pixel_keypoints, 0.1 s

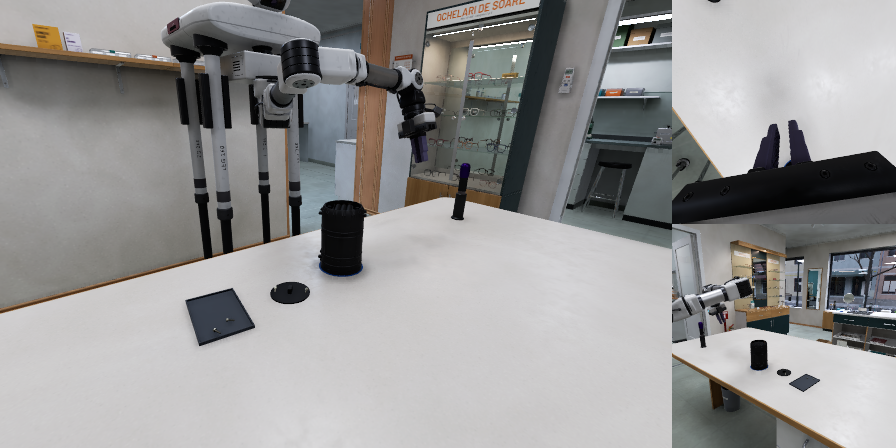R 259 -200 952, 18 98 9, 55 -3 -84, 14. Base. Camera 377, 3 -94 -34

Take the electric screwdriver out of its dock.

R590338530589397535599395539
